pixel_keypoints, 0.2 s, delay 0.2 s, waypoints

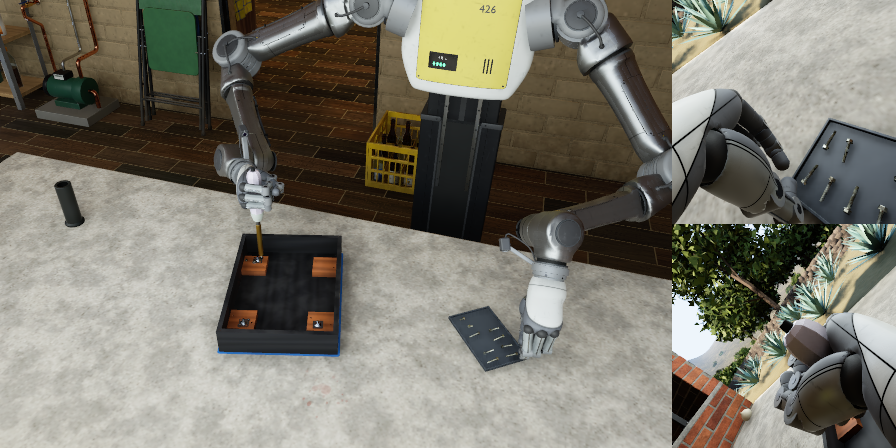R -104 -64 1176, 91 22 -36, -42 51 -75, 0, tips 23 65 114, 22 44 69, 6 44 69, -10 40 64. L 358 238 1089, -5 80 60, 21 -58 79, 1, tips 18 -38 122, 19 -64 124, 7 -47 80, -11 -43 71. Base. Camera 863, 0 -81 -59

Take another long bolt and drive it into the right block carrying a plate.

R402437501453450501448457501t501504497i500507493m499506495r499507493 L701616500684678498685688502t500499500i500501500m500500500r500500501 B500501500
